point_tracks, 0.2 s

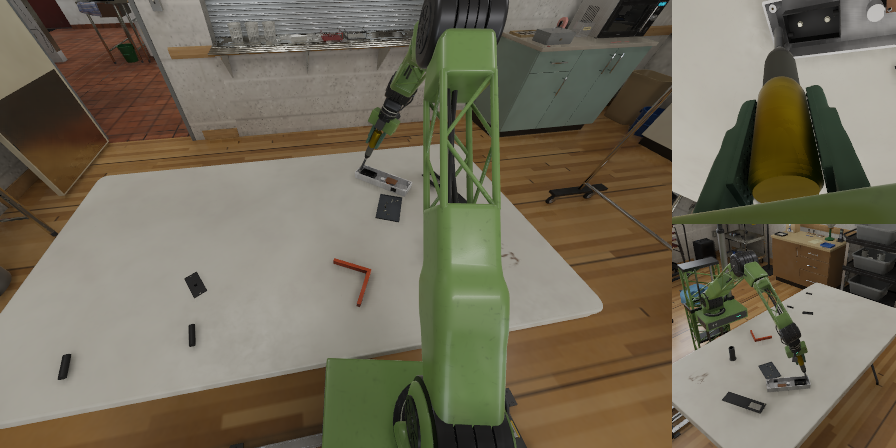R 152 -335 1076, -32 61 73, 80 58 -13, 34. Base. Head 2 48. Camera 747, 0 -67 -74
0: (383.8, 118.7, 0.989)
1: (365.5, 140.8, 1.080)
2: (376.0, 147.8, 1.073)
base: (0.000, 0.000, 0.000)
head: (0.034, 0.836)

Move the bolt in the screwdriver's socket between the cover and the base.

0: (383.8, 119.2, 0.991)
1: (368.8, 143.4, 1.079)
2: (372.6, 146.0, 1.077)
